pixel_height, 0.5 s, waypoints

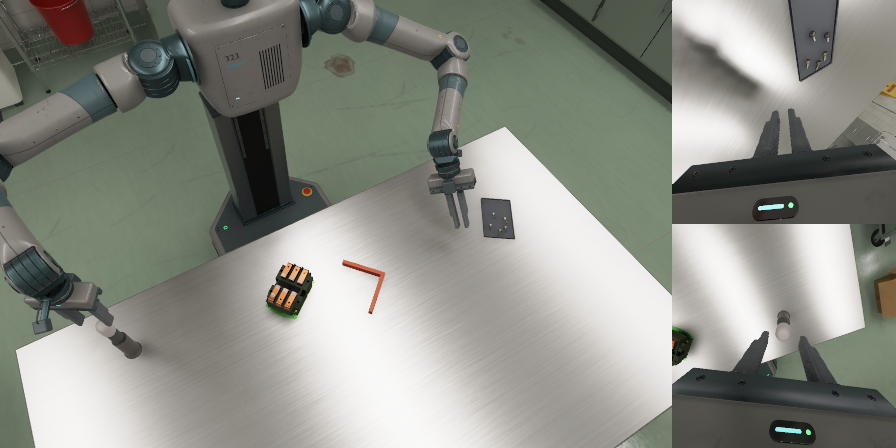R -555 1049 381, 0 100 1, -100 0 2, 56. L 386 1225 751, 32 78 -53, 87 -47 -17, 17. Base. Camera 1293, 0 85 52, 100 0 0

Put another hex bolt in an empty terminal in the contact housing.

R093318245 L490207055536432550500 B500500500
